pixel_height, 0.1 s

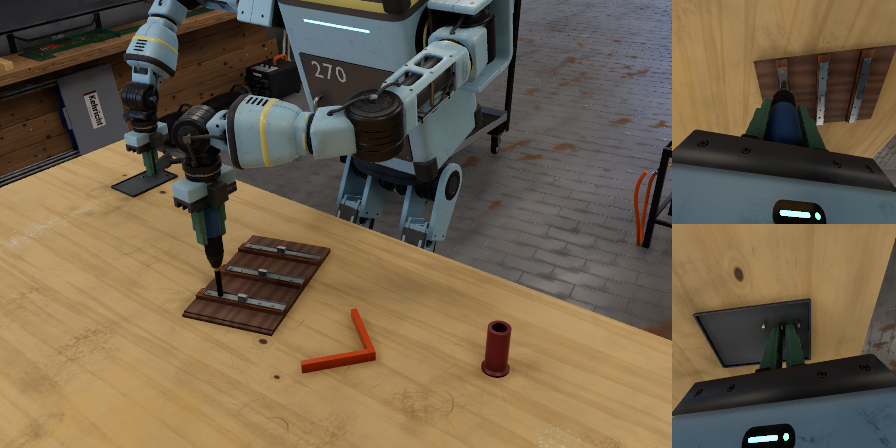R -519 817 1739, 0 100 0, 54 0 84, 7. L -255 674 1153, 0 100 0, 63 0 77, 35. Base. Camera 836, -2 50 87, 100 3 0

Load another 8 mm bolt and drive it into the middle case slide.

R152170017500500500502 L210233159500500500465
